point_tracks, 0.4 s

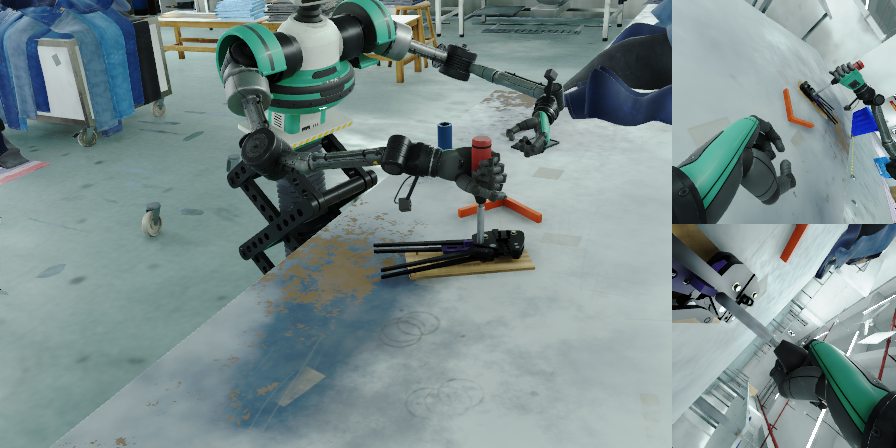R 318 -65 1344, 61 39 -69, 79 -18 59, 0, tips 37 65 102, 20 34 73, 5 33 73, -9 27 69, -21 28 69. L 441 -202 1808, -91 39 -12, -37 -65 67, 5, tips 18 -33 106, 18 -62 108, 7 -43 74, -10 -40 66, -21 -39 59. Base. Camera 720, -9 -90 -43
0: (458.0, 167.0, 1.427)
1: (500.8, 189.3, 1.338)
2: (507.7, 187.8, 1.350)
3: (0.037, 0.065, 0.102)
4: (0.020, 0.034, 0.073)
5: (0.005, 0.033, 0.073)
6: (-0.009, 0.027, 0.069)
7: (-0.021, 0.028, 0.069)
10: (551.2, 125.1, 1.822)
11: (507.1, 140.3, 1.816)
12: (512.3, 145.9, 1.799)
13: (0.018, -0.033, 0.106)
14: (0.018, -0.062, 0.108)
15: (0.007, -0.043, 0.074)
16: (-0.010, -0.040, 0.066)
17: (-0.021, -0.039, 0.059)
base: (0.000, 0.000, 0.000)

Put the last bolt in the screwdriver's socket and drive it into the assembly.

0: (458.2, 168.7, 1.429)
1: (500.8, 191.1, 1.340)
2: (507.8, 189.6, 1.352)
3: (0.034, 0.071, 0.098)
4: (0.022, 0.045, 0.053)
5: (0.005, 0.042, 0.057)
6: (-0.010, 0.040, 0.052)
7: (-0.022, 0.041, 0.047)
10: (551.4, 125.4, 1.822)
11: (507.4, 140.6, 1.815)
12: (512.4, 146.1, 1.799)
14: (0.018, -0.061, 0.108)
15: (0.007, -0.044, 0.073)
16: (-0.010, -0.041, 0.065)
